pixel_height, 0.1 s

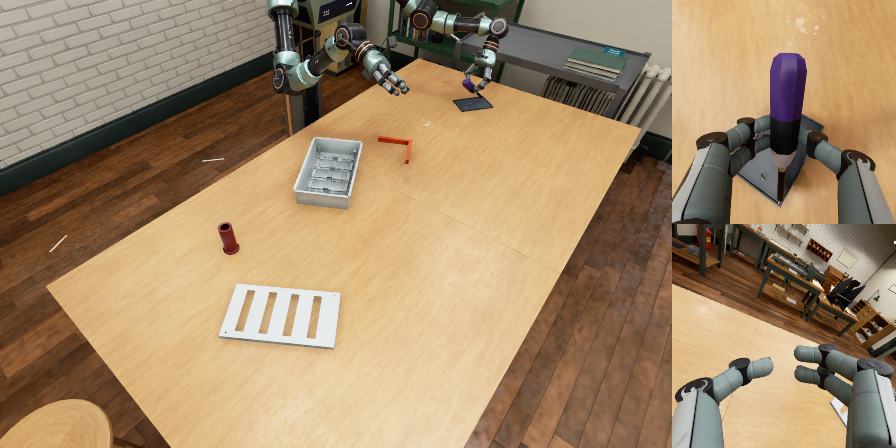R 179 513 986, 61 36 -71, -53 -49 -70, 20, tips 0 -19 129, 12 18 131, -12 18 131. L 575 789 1561, -34 85 -39, -67 7 74, 24, tips 0 22 145, 12 -20 146, -12 -20 146. Base. Camera 877, -1 72 69, 100 1 0

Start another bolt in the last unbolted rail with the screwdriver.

R403091364t500501500i500500500m500500500 L472085089500500500485t500477491i500520492m500518493 B500500500
